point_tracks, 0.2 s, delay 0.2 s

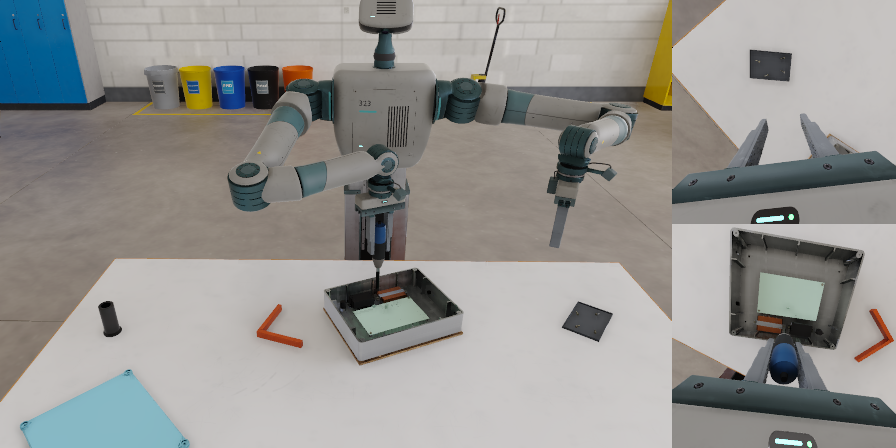R 119 66 1409, 1 89 46, -92 18 -34, 37. L 578 33 1320, 0 89 46, -43 41 -80, 60. Base. Camera 896, -1 -89 -46
0: (378.9, 207.9, 1.354)
1: (386.6, 244.6, 1.418)
2: (368.5, 248.6, 1.399)
10: (564.8, 193.9, 1.265)
11: (554.0, 242.5, 1.288)
12: (556.6, 229.2, 1.352)
base: (0.000, 0.000, 0.000)

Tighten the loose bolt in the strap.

0: (379.0, 210.9, 1.355)
1: (380.9, 248.7, 1.414)
2: (374.5, 250.1, 1.407)
10: (564.8, 193.9, 1.265)
11: (554.1, 242.5, 1.288)
12: (556.6, 229.2, 1.352)
